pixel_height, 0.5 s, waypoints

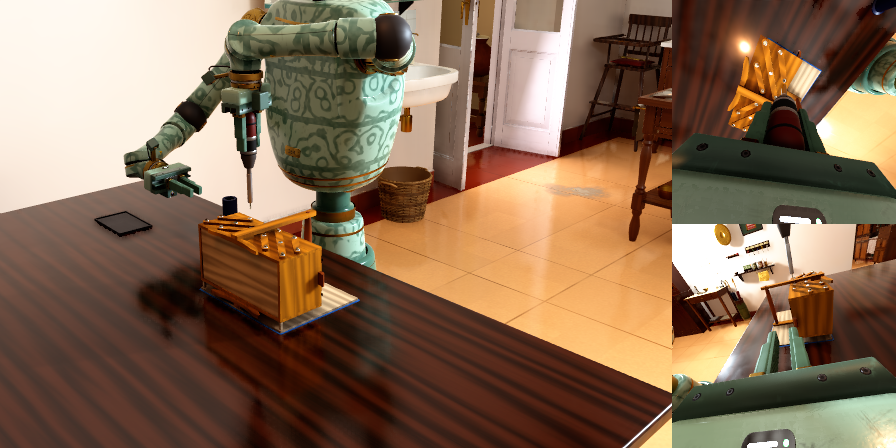R -339 592 1764, 75 12 -64, -65 0 -76, 16. L -181 424 1579, 0 100 0, 51 0 86, 35. Base. Camera 757, 0 36 93, 100 -1 0

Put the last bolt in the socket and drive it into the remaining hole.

R192189165500500500500 L247144330500500500490 B500500500
